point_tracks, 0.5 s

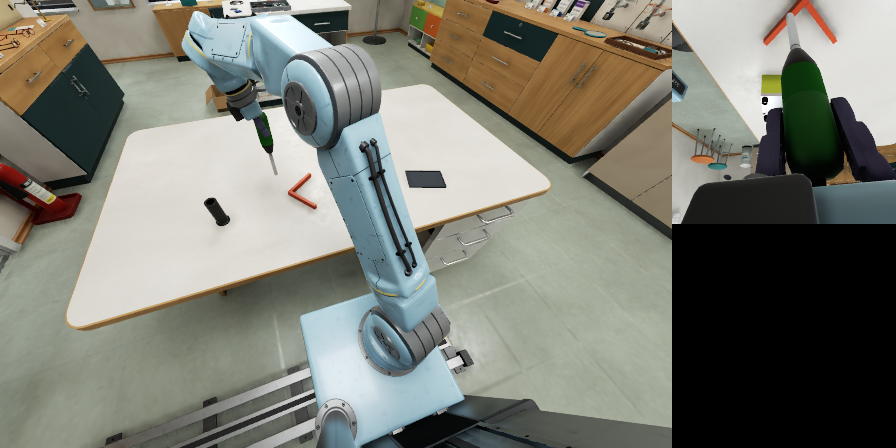R -187 -244 588, 24 48 84, -39 -75 53, 36. Base. Camera 1408, 0 -58 -81
0: (235.3, 84.6, 0.487)
1: (266.1, 136.0, 0.573)
2: (261.4, 124.7, 0.603)
base: (0.000, 0.000, 0.000)

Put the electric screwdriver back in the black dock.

0: (185.1, 95.8, 0.462)
1: (223.9, 140.9, 0.565)
2: (220.0, 137.5, 0.573)
